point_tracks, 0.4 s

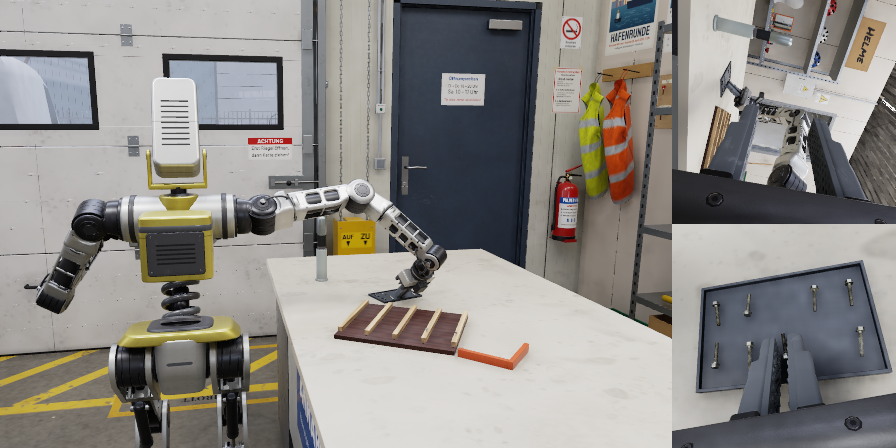R 208 223 1734, -39 59 71, 84 -10 54, 8. L -566 13 1806, 98 -3 20, 0 -98 -17, 40. Base. Camera 1301, 0 -98 -17
0: (418.2, 272.5, 1.649)
1: (396.3, 292.8, 1.727)
2: (402.9, 291.4, 1.742)
10: (128.5, 228.3, 1.783)
11: (165.8, 218.2, 1.801)
12: (166.8, 235.8, 1.812)
base: (0.000, 0.000, 0.000)

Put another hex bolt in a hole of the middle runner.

0: (418.2, 271.9, 1.649)
1: (397.2, 292.0, 1.729)
2: (402.0, 291.0, 1.739)
10: (128.7, 228.3, 1.783)
11: (165.9, 218.1, 1.801)
12: (166.9, 235.7, 1.812)
